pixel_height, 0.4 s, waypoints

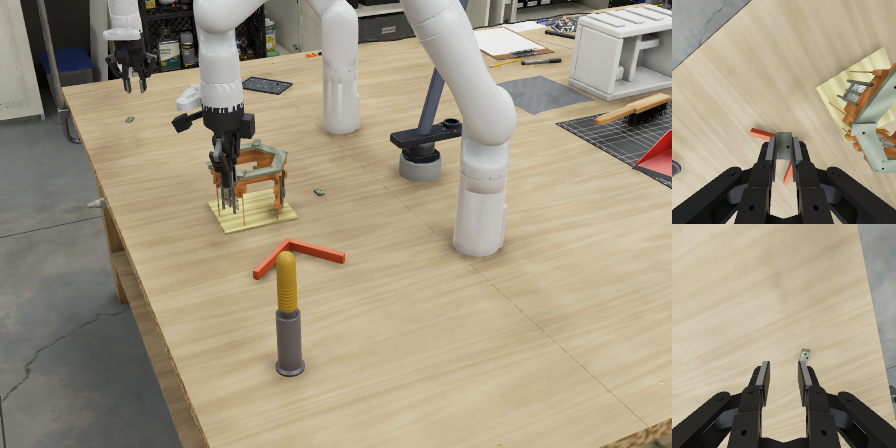R -536 705 1914, 0 100 0, -100 0 -2, 30. L -203 647 1269, 0 100 0, 16 0 99, 15. Camera 827, 0 51 86, 100 0 0

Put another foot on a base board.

R128096070500517501500 L256144205500536500485
